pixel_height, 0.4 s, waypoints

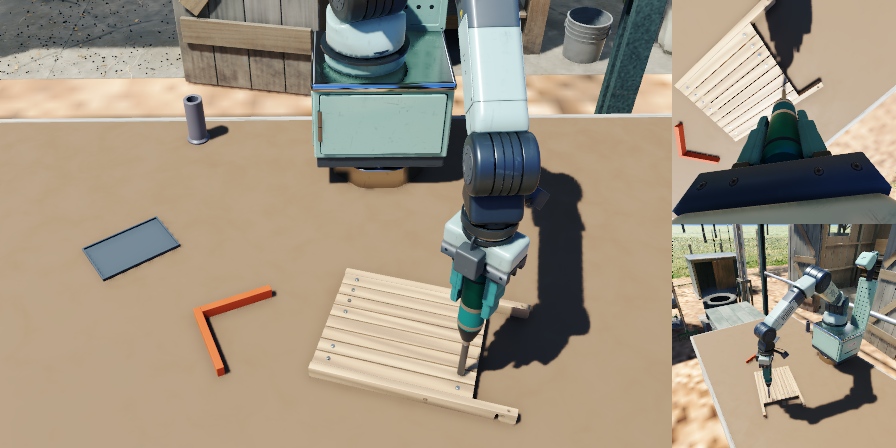R 181 722 651, -1 100 0, 76 0 -65, 37. Camera 915, 0 67 74, 100 0 0

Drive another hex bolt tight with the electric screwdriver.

R473299188500500500463
